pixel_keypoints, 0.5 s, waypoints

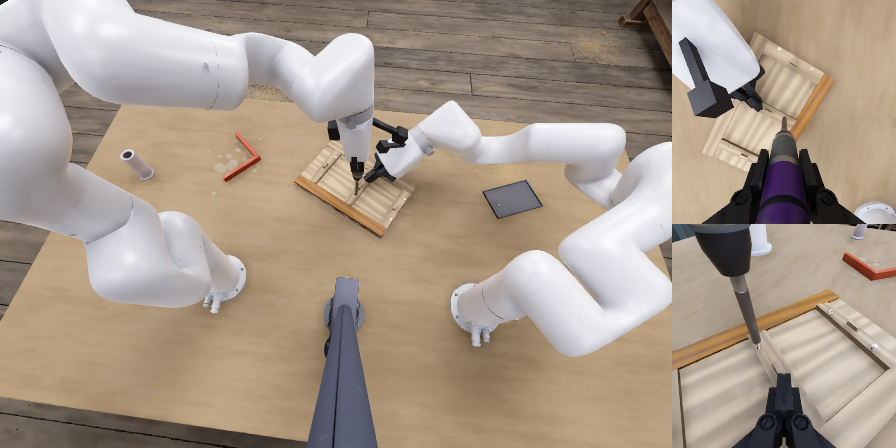R 107 -142 872, -75 53 39, -40 -84 38, 0. L 51 -155 707, 11 42 90, -11 91 -41, 29. Camera 785, 0 -41 -91

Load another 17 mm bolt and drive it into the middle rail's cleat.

R570388501537430501534422501 L518345494521405504521395487
